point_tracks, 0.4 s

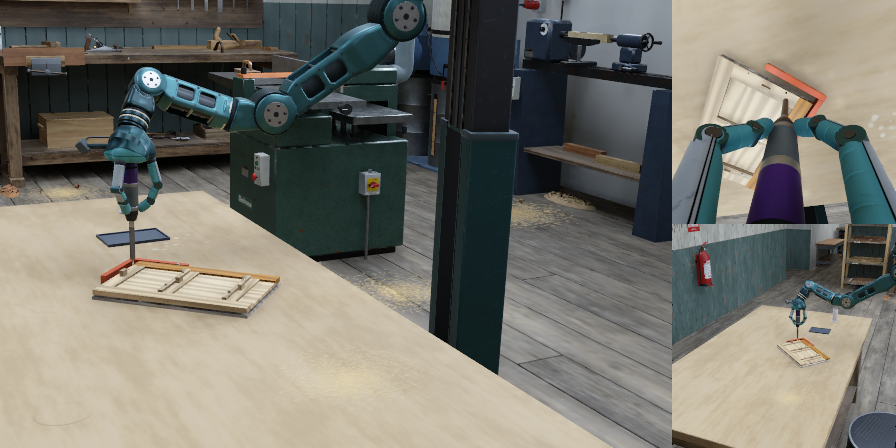R -410 -37 1808, -3 97 22, 29 -20 93, 23, tips 0 -20 151, 17 10 151, -17 10 150. Base. Camera 593, 3 -97 -26
0: (129.3, 145.1, 1.781)
1: (125.1, 206.6, 1.788)
2: (135.9, 202.6, 1.828)
3: (0.000, -0.020, 0.151)
4: (0.017, 0.010, 0.151)
5: (-0.017, 0.010, 0.150)
base: (0.000, 0.000, 0.000)

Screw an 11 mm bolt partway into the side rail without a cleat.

0: (127.0, 146.8, 1.781)
1: (124.8, 207.6, 1.795)
2: (131.9, 205.0, 1.821)
3: (0.002, 0.004, 0.138)
4: (-0.006, -0.013, 0.132)
5: (-0.004, -0.007, 0.140)
base: (0.000, 0.000, 0.001)
